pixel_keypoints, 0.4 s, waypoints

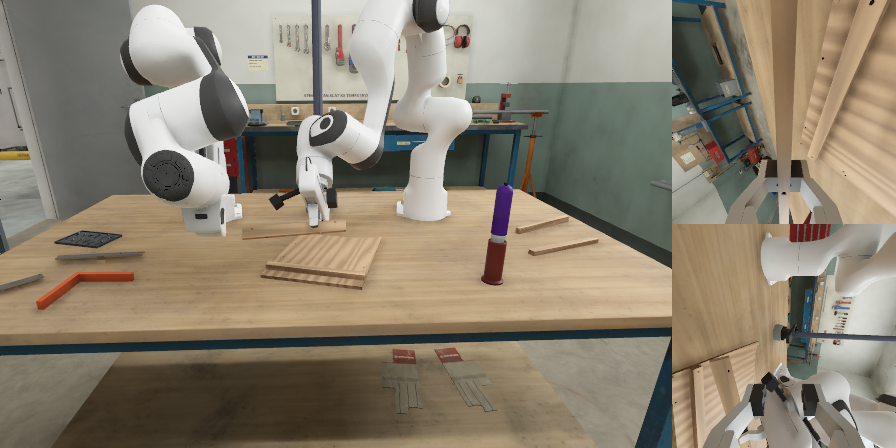R -242 -75 823, -4 -3 100, -2 -100 -3, 31. L -48 0 900, 3 91 -42, 13 41 90, 8. Camera 1186, 0 -94 -33

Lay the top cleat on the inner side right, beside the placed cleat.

R368439500 L486447420488526472486527478
